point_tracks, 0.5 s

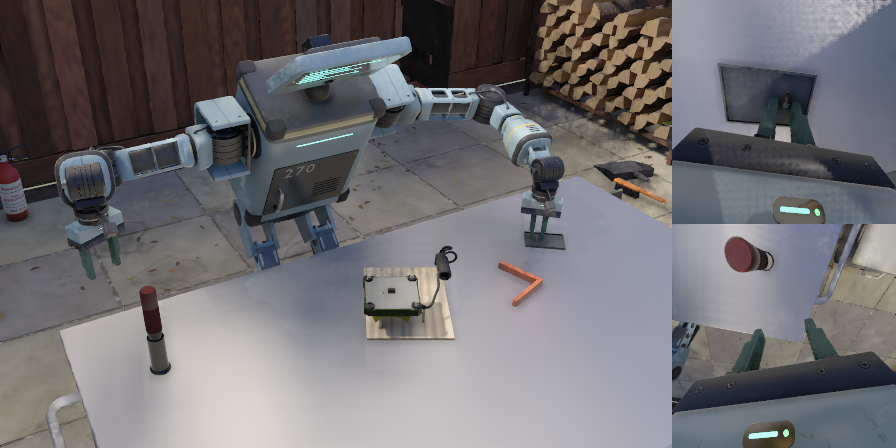R -503 92 1603, 1 85 52, -60 42 -68, 56. L 589 32 2173, -2 89 45, -96 -14 23, 18. Base. Camera 1170, 0 -86 -52
0: (92.4, 217.7, 1.540)
1: (116.5, 257.3, 1.628)
2: (87.9, 273.6, 1.577)
10: (541.8, 196.8, 2.119)
11: (529.3, 233.1, 2.177)
12: (542.5, 234.9, 2.168)
base: (0.000, 0.000, 0.000)

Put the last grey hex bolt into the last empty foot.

0: (92.4, 217.7, 1.540)
1: (116.5, 257.4, 1.628)
2: (87.9, 273.6, 1.576)
10: (541.8, 196.7, 2.119)
11: (532.3, 233.5, 2.176)
12: (539.3, 234.4, 2.171)
